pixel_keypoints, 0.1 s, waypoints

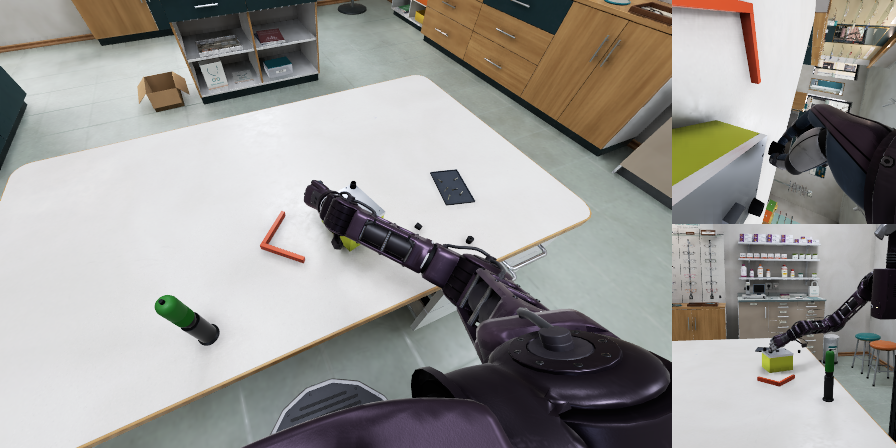R -29 -73 729, 29 -24 93, -93 -30 21, 5, tips 13 27 105, 13 53 105, 5 38 54, -9 35 48, -18 35 44. Base. Head -18 54. Camera 1425, 0 -59 -81

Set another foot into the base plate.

R471474515491463514486461511t501506499i501493498m500500500r500500500l501499501
